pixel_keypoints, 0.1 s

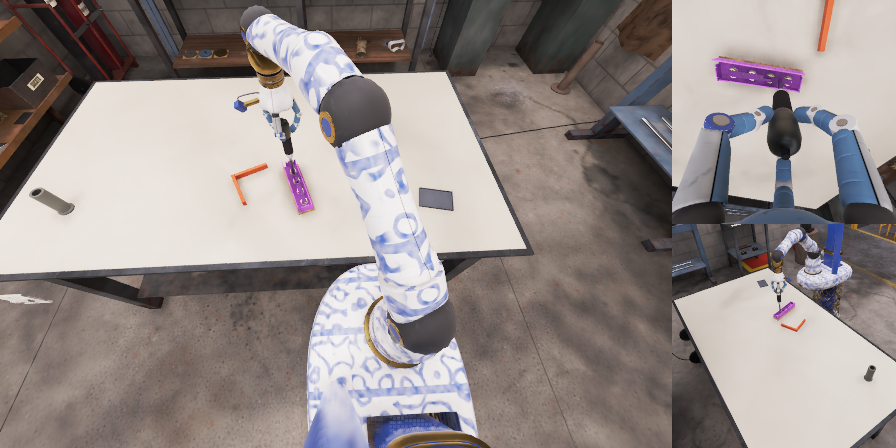R -151 -266 706, -1 44 90, 1 -90 44, 29, tips 0 -22 146, 17 11 146, -22 12 146. Base. Camera 701, 0 -48 -88

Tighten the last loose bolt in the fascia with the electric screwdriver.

R438303499446367504448354494t498520491i479492489m530481481
